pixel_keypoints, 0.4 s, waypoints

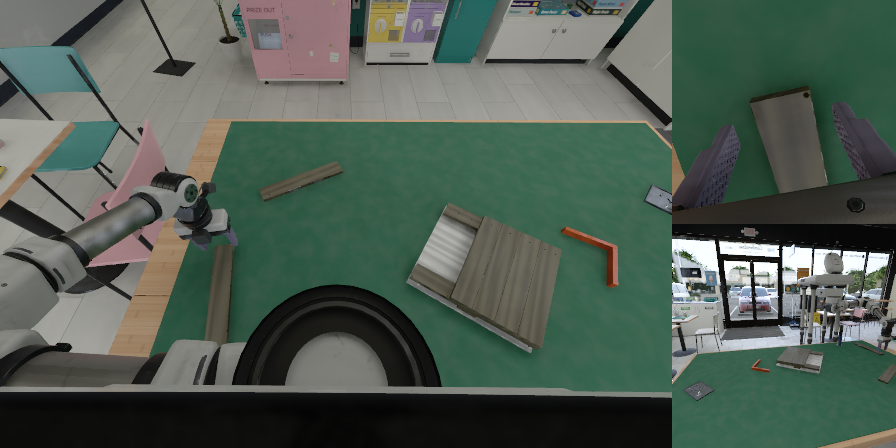R -317 52 702, 0 53 85, 99 -13 8, 72. Base. Camera 670, 0 -53 -85

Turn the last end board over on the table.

R369502545372537540402532538 B500500500
